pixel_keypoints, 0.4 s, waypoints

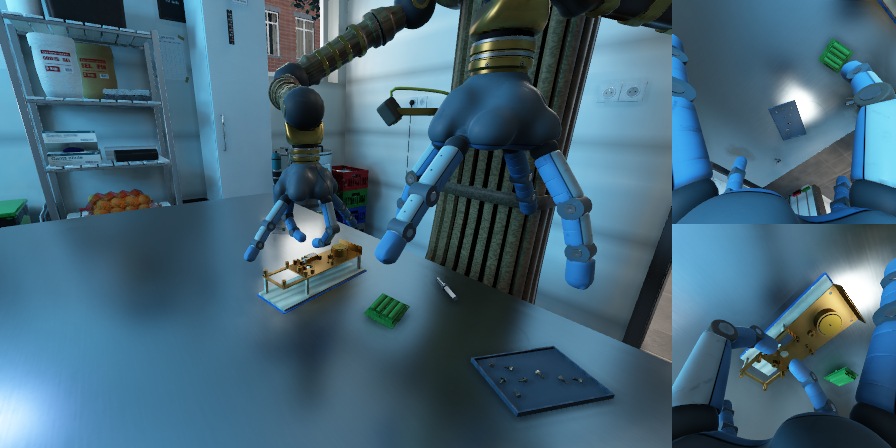R -60 44 689, 2 96 29, 72 19 -67, 30, tips 0 -25 163, 146 0 158, 0 24 163, -146 0 158. L 165 16 377, -1 95 31, -59 -26 76, 195, tips 0 110 179, 146 0 158, 0 -110 179, -146 0 158. Base. Camera 345, 1 -95 -32

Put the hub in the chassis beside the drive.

R470442498464517501481526494t500500500i500500500m500501500r500500500 L660371496579493485740570514t500488500i500500500m500512500r500500500 B500500500
